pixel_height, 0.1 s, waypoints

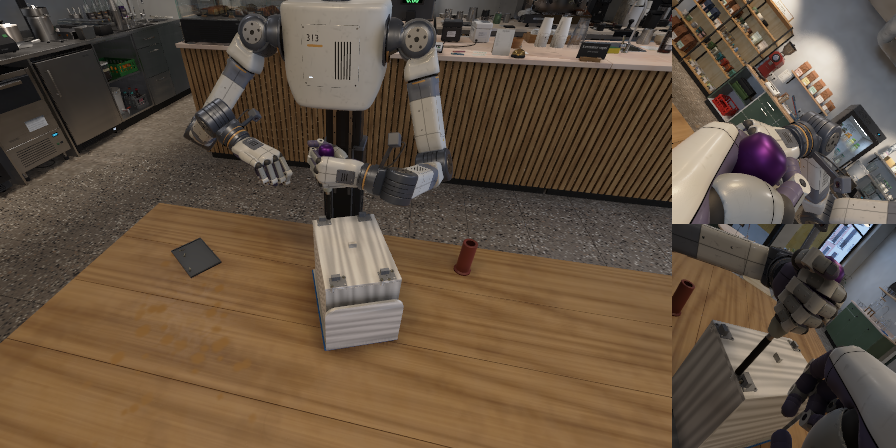R -141 441 706, 29 94 -19, 79 -34 -51, 4, tips 17 33 107, 18 61 108, 7 43 74, -10 40 66, -21 39 59. L -54 346 729, -53 -8 85, 84 9 53, 0, tips 36 -65 102, 20 -35 72, 6 -34 70, -9 -32 64, -21 -31 61. Base. Camera 712, 0 62 79, 100 0 0

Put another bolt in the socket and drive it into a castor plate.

R272190259502516499499t500500500i500500500m500500500r500500499l500500500 L312141380501501501500t497496497i501492482m500489486r499490492l499490488 B500500500
